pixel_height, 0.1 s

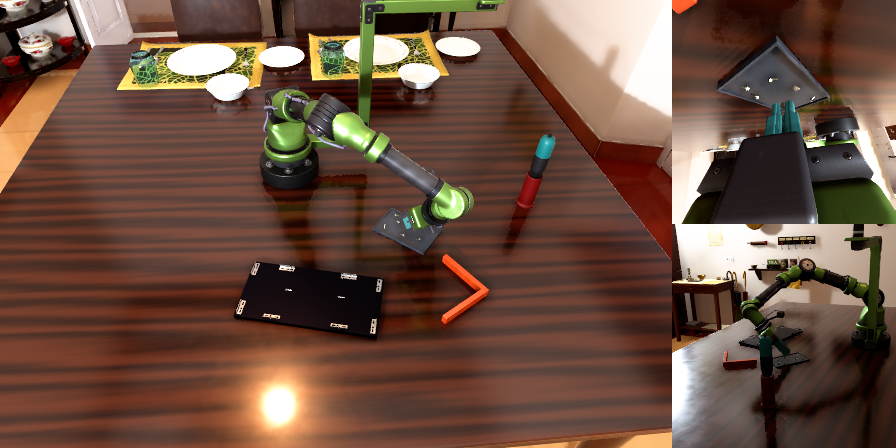R 185 824 845, -27 79 55, -90 0 -43, 6. Camera 865, 0 70 71, 100 0 0

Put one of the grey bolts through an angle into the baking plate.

R407221054490483494494
